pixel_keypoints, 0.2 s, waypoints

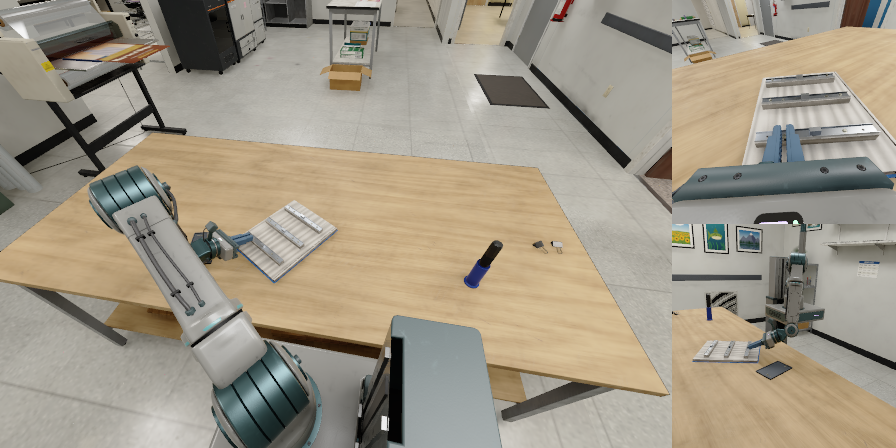R -309 47 949, 60 -21 77, 75 48 -45, 6. Base. Head -80 47. Camera 784, 0 -68 -73

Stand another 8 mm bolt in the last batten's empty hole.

R381532503412516501414519506 B500500500
